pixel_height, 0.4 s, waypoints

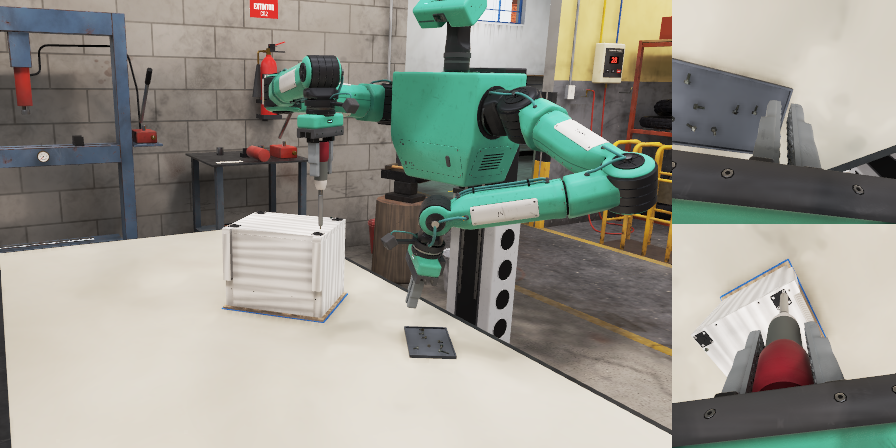R -30 206 1344, 1 100 0, -56 1 -83, 36. L 176 481 1271, -18 97 19, -9 -20 98, 7. Base. Camera 559, 0 24 97, 100 -2 0

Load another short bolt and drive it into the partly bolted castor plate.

R320168354500500500491 L419318047477543494502
